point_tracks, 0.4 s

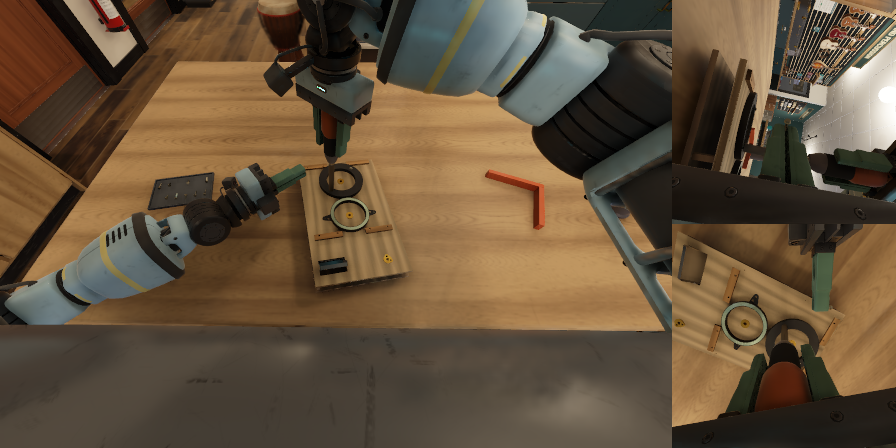R -9 -147 426, -4 52 85, -75 -58 31, 37. L -81 -113 514, 79 -52 32, 0 -51 -86, 2. Base. Camera 476, 0 -52 -86
0: (332.4, 70.9, 0.324)
1: (342.2, 149.5, 0.417)
2: (318.7, 134.8, 0.435)
10: (248.1, 198.1, 0.476)
11: (297.4, 167.5, 0.504)
12: (298.7, 174.6, 0.523)
base: (0.000, 0.000, 0.000)

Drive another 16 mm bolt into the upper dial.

0: (337.8, 68.4, 0.329)
1: (342.2, 146.7, 0.422)
2: (322.9, 134.6, 0.436)
10: (248.7, 197.7, 0.477)
11: (297.9, 167.6, 0.507)
12: (299.1, 174.1, 0.524)
